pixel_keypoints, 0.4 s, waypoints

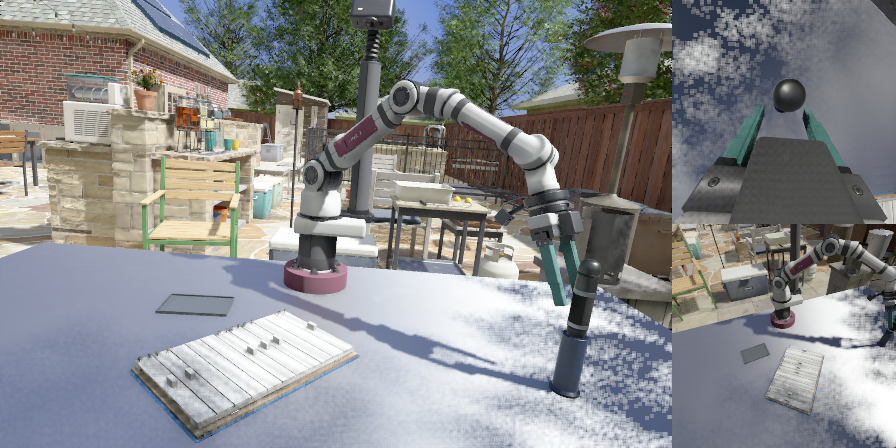R 387 118 691, 17 98 -13, -81 6 -59, 56. Camera 396, 7 -97 -21

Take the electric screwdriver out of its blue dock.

R717506492746606491724618490
